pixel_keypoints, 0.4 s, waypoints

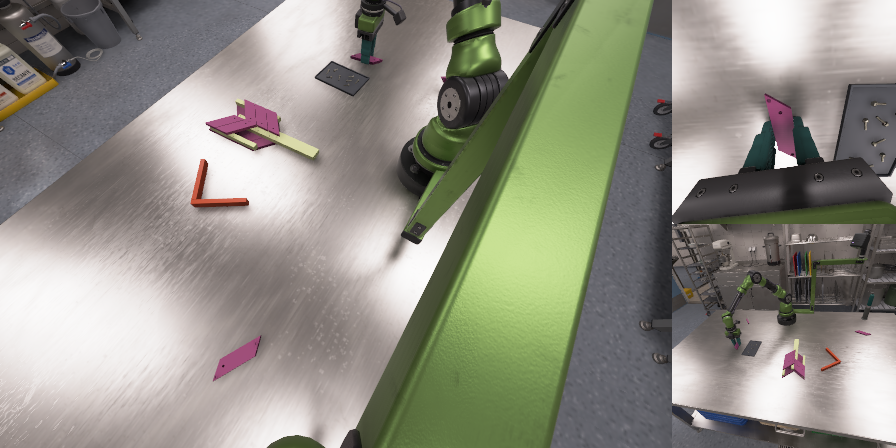R 104 -557 797, 0 40 92, -42 83 -36, 27. Camera 1282, 0 -40 -92

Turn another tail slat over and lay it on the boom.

R532168460530233464525243468
